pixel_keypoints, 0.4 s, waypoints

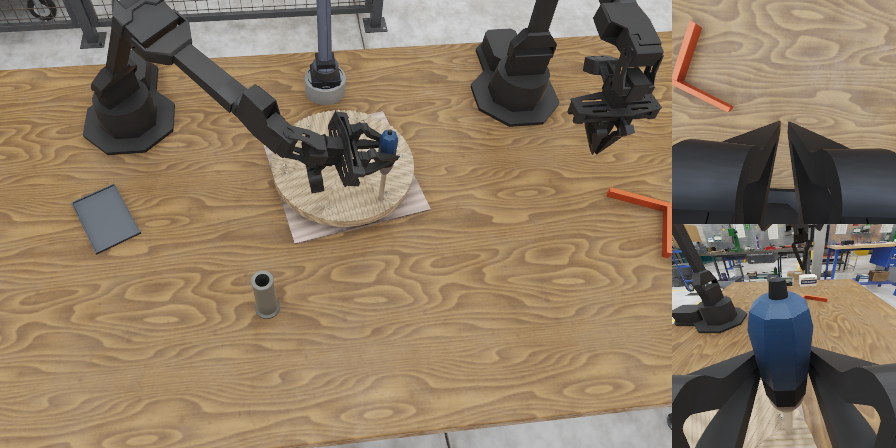R 101 -134 1036, 91 4 41, 21 82 -54, 31. L 488 -145 1046, -1 62 78, -99 8 -7, 6. Camera 1744, 2 -55 -84

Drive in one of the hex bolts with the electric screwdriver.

R494382499550379497555404502 L783309500747385500764383501
